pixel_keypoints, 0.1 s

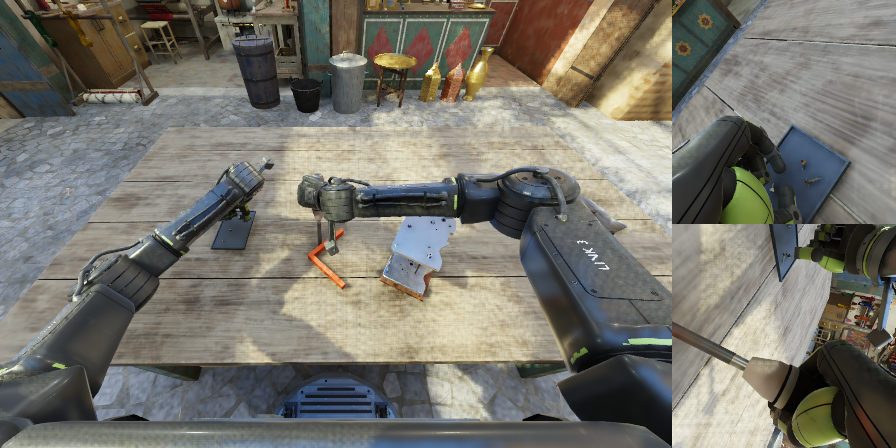R -36 -77 659, 30 -20 93, -95 -12 28, 0, tips 15 43 122, 21 49 125, 4 45 121, -12 47 122, -27 89 109. L -291 -16 718, -1 64 77, 91 32 -26, 4, tips 17 -33 106, 18 -61 108, 6 -44 74, -10 -40 66, -21 -39 59. Base. Head 0 50. Camera 572, 0 -64 -77

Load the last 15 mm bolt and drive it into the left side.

R468463494491458495484458496t506522491i497472484m500499499r500500500l500500500 L389446500405491502401490498t500500500m500500500r500500500l500500500 B500500500
